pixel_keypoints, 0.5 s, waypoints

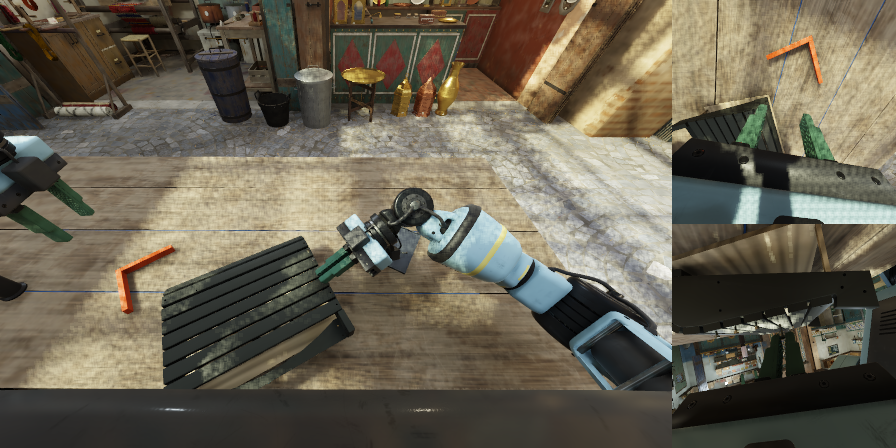R -23 99 441, -78 61 9, 47 68 -57, 6. L -437 -4 370, 0 64 77, -6 -77 64, 46. Base. Head 0 50. Camera 537, 0 -64 -77

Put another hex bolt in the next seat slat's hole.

R536520513486568509490580517 L151403501249475501222520501 B500499500 E495500
